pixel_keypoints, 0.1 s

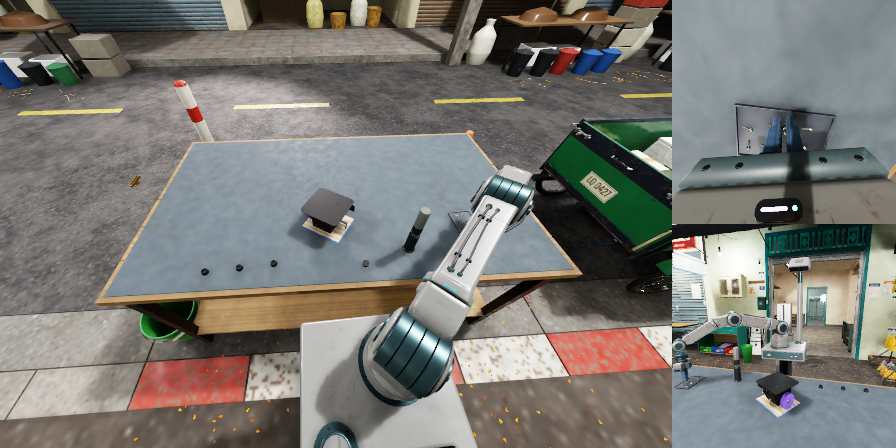R 584 -12 942, -3 63 77, 34 73 -59, 6. Base. Camera 752, 0 -62 -78

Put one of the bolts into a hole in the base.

R653458482635488479637492487 B500500500
